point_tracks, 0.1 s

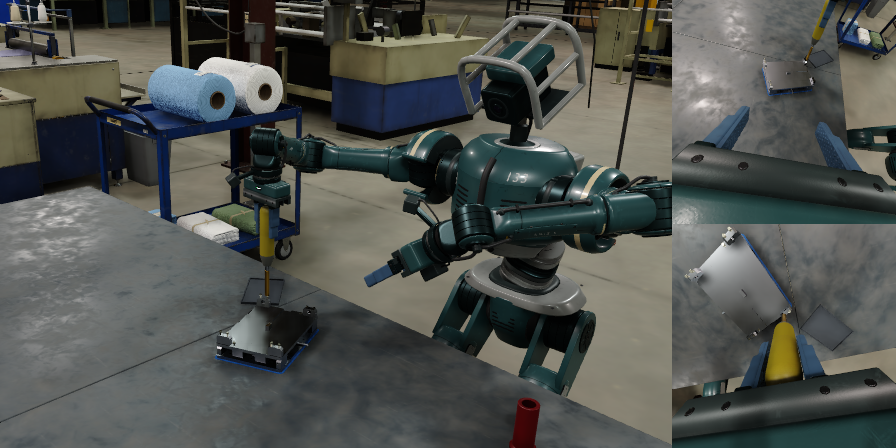R -159 14 1648, -3 94 35, -73 -26 64, 34. L 97 86 1291, -59 39 71, 69 -23 69, 90. Base. Camera 816, 3 -94 -34
0: (265.8, 179.3, 1.606)
1: (273.7, 232.4, 1.631)
2: (258.1, 226.1, 1.665)
10: (434.3, 246.4, 1.206)
11: (407.5, 262.7, 1.329)
12: (368.9, 279.5, 1.253)
base: (0.000, 0.000, 0.000)

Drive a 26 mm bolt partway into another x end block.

0: (266.0, 178.9, 1.605)
1: (268.7, 230.0, 1.641)
2: (262.9, 227.7, 1.653)
10: (434.4, 246.0, 1.206)
11: (407.6, 262.5, 1.329)
12: (369.0, 279.3, 1.253)
